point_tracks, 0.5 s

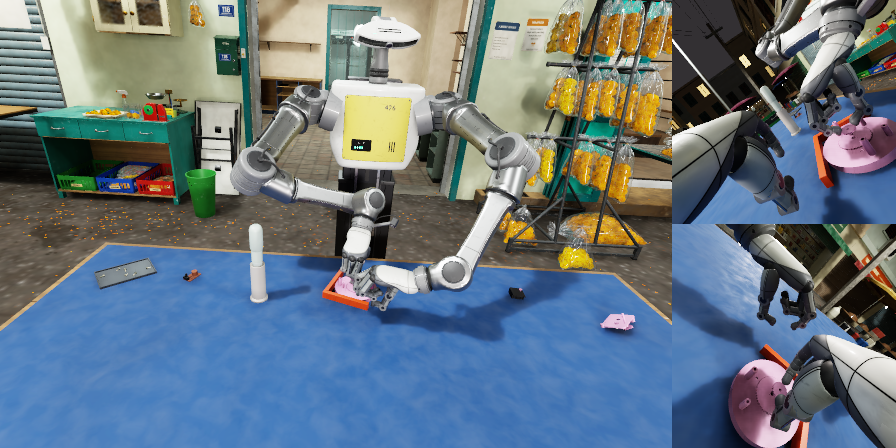R 54 161 1054, -13 92 37, -29 32 -90, 7, tips 17 34 122, 18 67 124, 7 48 70, -11 46 62. L 74 191 933, -53 71 46, 82 57 7, 17, tips 16 -27 122, 17 -74 124, 7 -47 80, -11 -44 72. Base. Camera 628, 5 -90 -43
0: (360.3, 241.4, 1.010)
1: (354.9, 277.1, 1.066)
2: (352.6, 281.5, 1.042)
3: (0.017, 0.034, 0.122)
4: (0.018, 0.067, 0.124)
5: (0.007, 0.048, 0.070)
6: (-0.011, 0.046, 0.062)
10: (392.9, 267.2, 0.879)
11: (370.3, 302.4, 0.935)
12: (358.4, 294.4, 0.932)
13: (0.016, -0.027, 0.122)
14: (0.017, -0.074, 0.124)
15: (0.007, -0.047, 0.080)
16: (-0.011, -0.044, 0.072)
base: (0.000, 0.000, 0.000)

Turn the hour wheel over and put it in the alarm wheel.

0: (360.4, 241.4, 1.010)
1: (354.6, 277.6, 1.063)
2: (352.9, 280.8, 1.045)
3: (0.016, 0.039, 0.121)
4: (0.019, 0.063, 0.122)
6: (-0.011, 0.045, 0.062)
10: (392.9, 267.3, 0.879)
11: (370.3, 302.6, 0.935)
12: (358.3, 294.5, 0.932)
14: (0.017, -0.075, 0.124)
